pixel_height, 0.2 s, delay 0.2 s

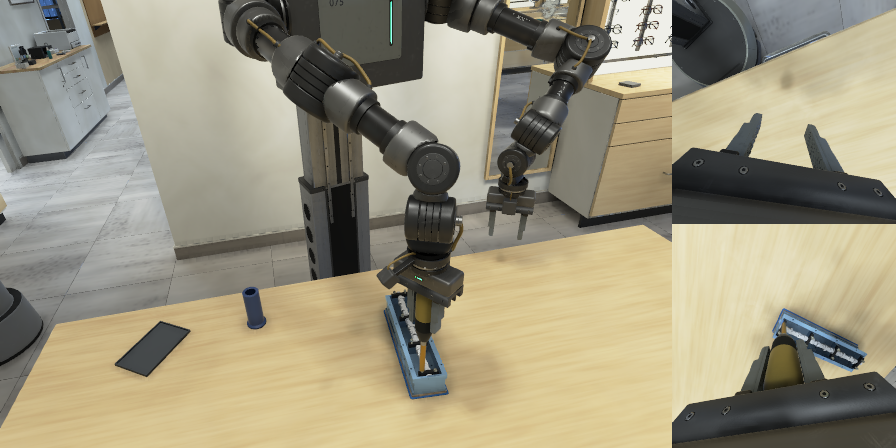R 123 549 581, 0 100 0, -71 0 70, 34. L 408 628 977, 0 100 0, 92 0 -39, 60. Base. Camera 744, -3 51 86, 100 7 0

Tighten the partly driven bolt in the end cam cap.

R424319193500499500490 L505231116 B500500500
